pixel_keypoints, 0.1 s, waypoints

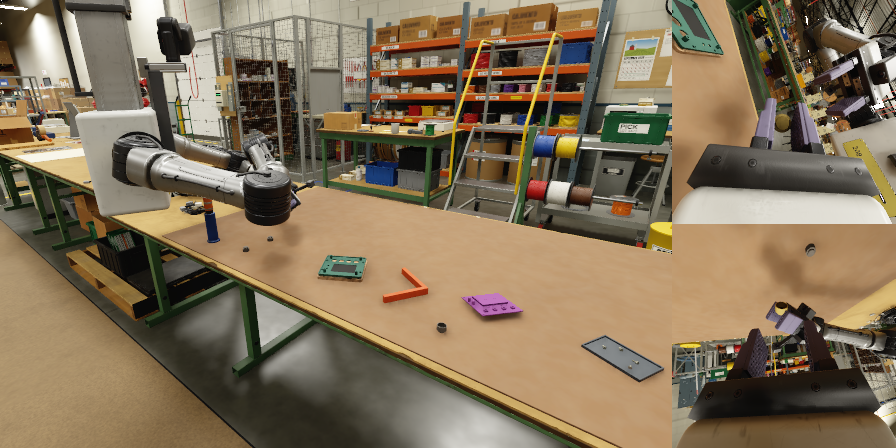R -204 -118 1206, 15 58 80, -96 -12 27, 47. L -170 -78 1298, 15 30 -94, -59 -74 -33, 22. Base. Camera 537, -2 -94 -35

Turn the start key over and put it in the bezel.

R426416490444453497429452492 L445452505449454509452465507 B500500500
